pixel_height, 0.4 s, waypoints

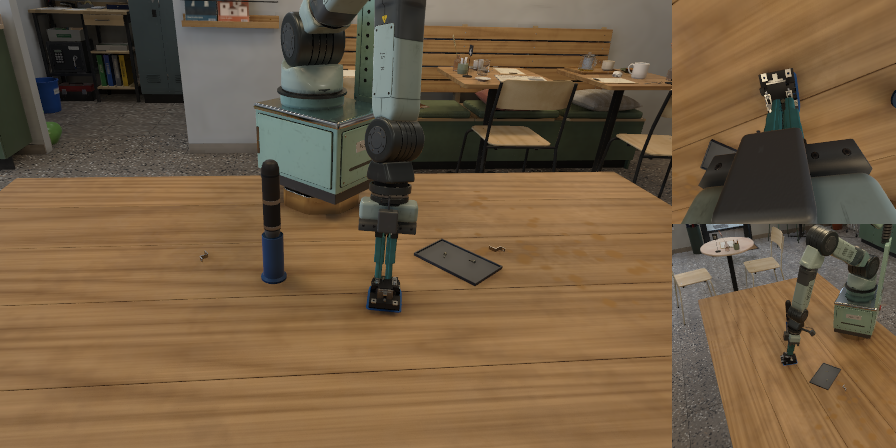R 95 452 720, -2 98 -21, -99 0 13, 6. Camera 508, 1 45 89, 100 -3 0

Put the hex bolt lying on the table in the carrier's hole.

R383270054501500500494
